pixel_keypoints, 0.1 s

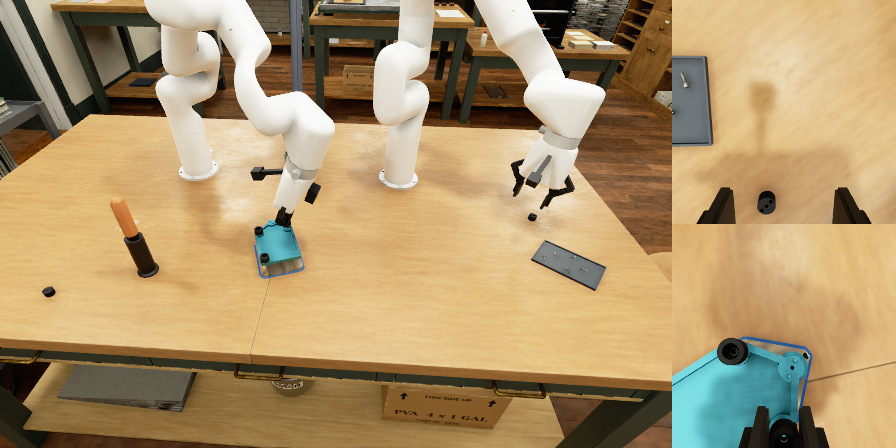R -127 -24 929, -34 66 67, 28 -61 74, 20. L 510 -76 966, -10 77 62, -73 -48 48, 64. Camera 1427, 1 -77 -64

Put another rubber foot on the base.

R461431500448487508451480492 L719401529689448536719470525
